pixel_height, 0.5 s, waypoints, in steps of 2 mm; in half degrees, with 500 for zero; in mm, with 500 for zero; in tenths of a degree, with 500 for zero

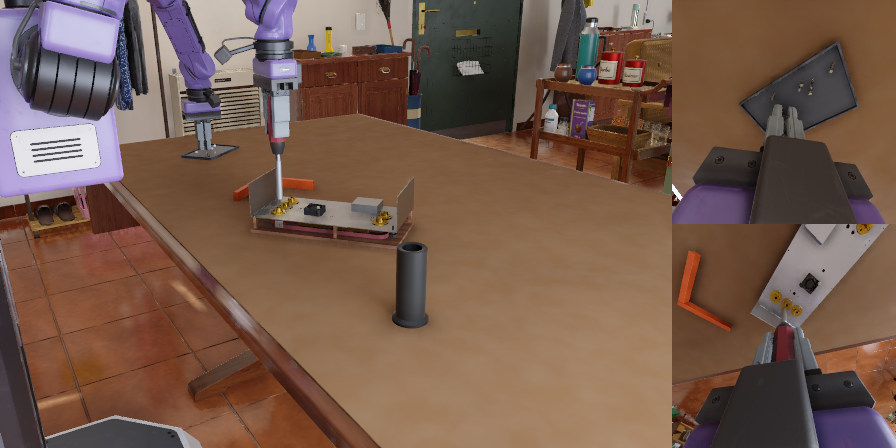R -110 217 1074, -1 100 -1, 44 0 -90, 28. L -368 367 1619, -1 100 3, 90 0 44, 8. Base. Camera 1155, -1 35 94, 100 2 0

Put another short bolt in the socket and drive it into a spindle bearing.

R276129468500500500472 L203144394500500500501 B500500500
